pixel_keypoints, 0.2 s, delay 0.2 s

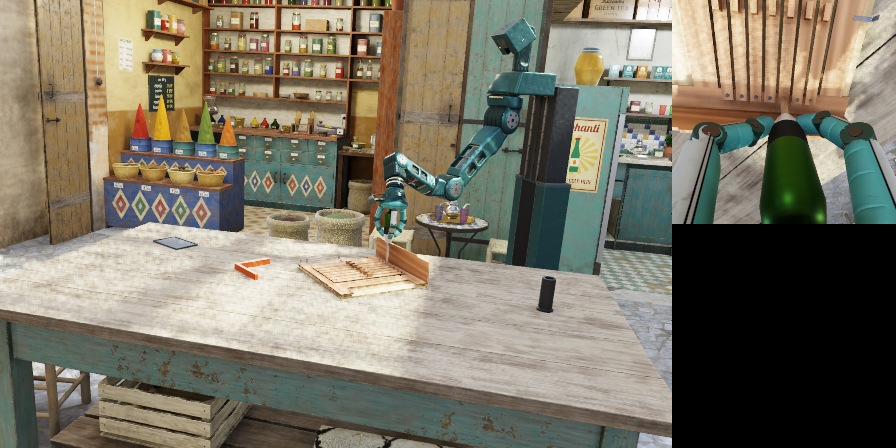R 182 33 1949, -10 97 24, -4 -24 97, 24, tips 0 -19 151, 18 11 151, -18 10 151. Base. Camera 605, 5 -97 -23

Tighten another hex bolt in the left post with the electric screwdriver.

R556460499553513503551510496t502522488i464483474m534493480 B500500500
